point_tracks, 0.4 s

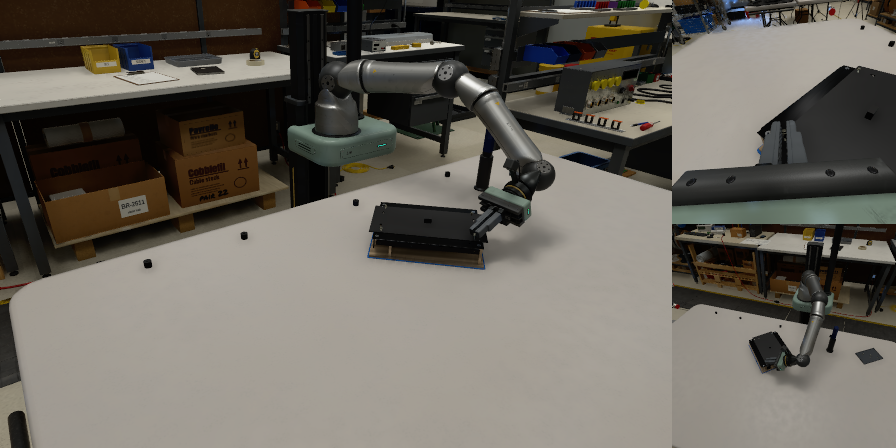R 322 15 1081, -74 60 -30, -59 -37 72, 6. Base. Camera 576, 1 -89 -46
0: (510.0, 198.9, 1.117)
1: (481.2, 231.7, 1.071)
2: (472.1, 227.4, 1.090)
base: (0.000, 0.000, 0.000)

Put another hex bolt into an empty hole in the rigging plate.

0: (511.2, 204.3, 1.127)
1: (480.8, 231.4, 1.075)
2: (473.8, 228.0, 1.090)
